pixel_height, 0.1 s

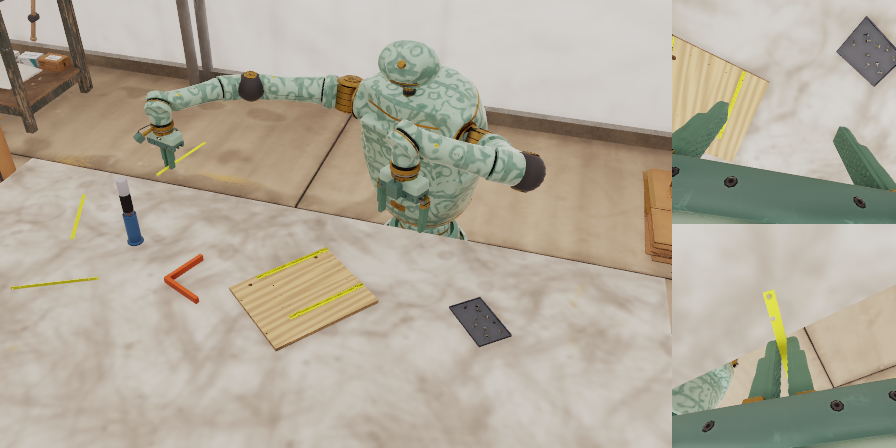R -528 1137 1770, 0 100 0, -85 0 53, 8. L 157 955 1256, 0 100 -1, 73 -1 -69, 110. Base. Camera 1240, 0 61 79, 100 0 0

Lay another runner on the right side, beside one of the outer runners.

R169163104500500500497 L401216285500500500500 B505483464
